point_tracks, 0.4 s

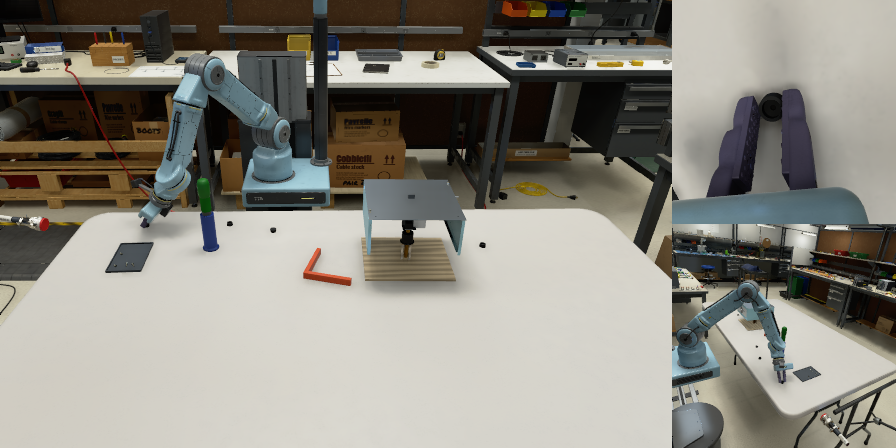R -599 -11 1631, -57 67 46, 13 -48 87, 17. Base. Camera 811, 1 -87 -49
0: (162.3, 193.0, 1.575)
1: (143.8, 222.3, 1.615)
2: (149.1, 216.7, 1.647)
base: (0.000, 0.000, 0.000)

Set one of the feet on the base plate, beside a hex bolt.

0: (161.5, 186.1, 1.564)
1: (144.1, 214.5, 1.611)
2: (146.9, 211.6, 1.628)
